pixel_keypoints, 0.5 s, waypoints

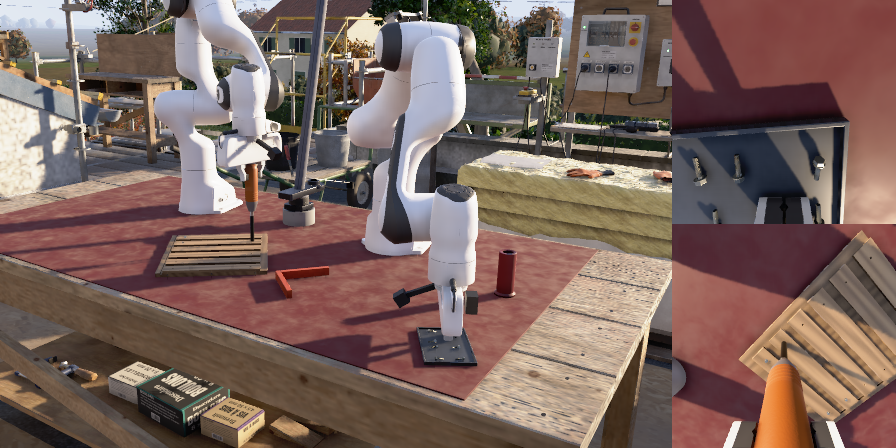R -227 -132 1799, 1 96 26, -65 20 -73, 34. L 218 210 1312, -1 96 27, 11 -27 96, 2. Camera 1341, 1 -96 -28

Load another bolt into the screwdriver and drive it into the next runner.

R412343496420409495408412498 L613572500610656498610661502
